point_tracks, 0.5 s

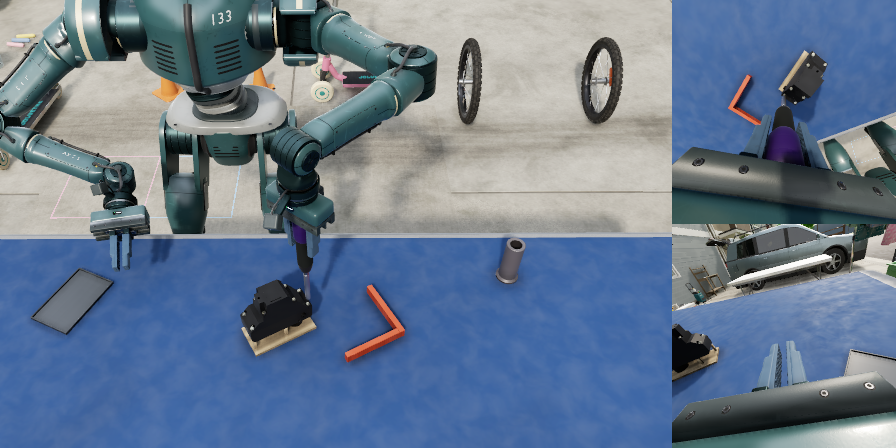R -434 80 1215, 18 85 -49, -98 14 -12, 9. L -58 35 1064, 1 70 72, -78 -44 44, 35. Base. Camera 1035, -1 -69 -72
0: (119.6, 212.4, 1.274)
1: (127.5, 261.6, 1.217)
2: (112.7, 263.8, 1.213)
10: (298.0, 193.0, 0.978)
11: (290.3, 235.7, 1.076)
12: (314.0, 249.9, 1.051)
base: (0.000, 0.000, 0.000)

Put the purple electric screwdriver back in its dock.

0: (119.6, 212.4, 1.274)
1: (127.6, 261.6, 1.217)
2: (112.6, 263.8, 1.214)
10: (300.7, 188.5, 0.973)
11: (300.2, 236.3, 1.063)
12: (308.9, 241.4, 1.055)
